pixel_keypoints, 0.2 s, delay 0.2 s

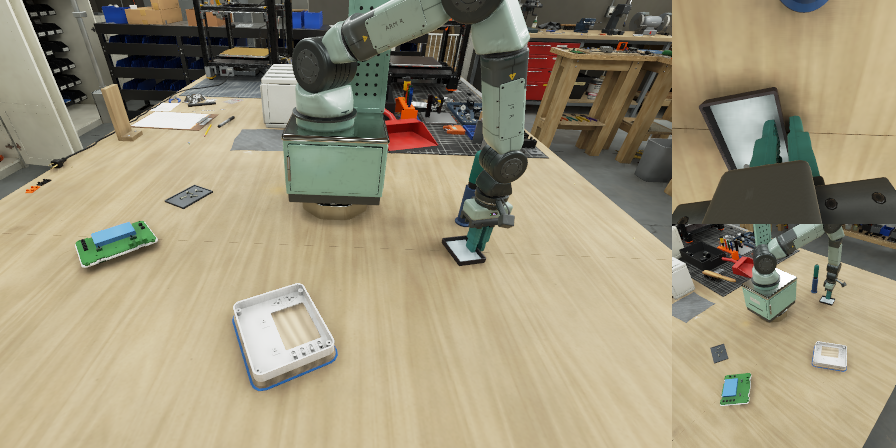R 342 51 850, -2 82 58, 98 -10 17, 13. Camera 534, 2 -82 -57

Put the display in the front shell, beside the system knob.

R651467499634530501642529498
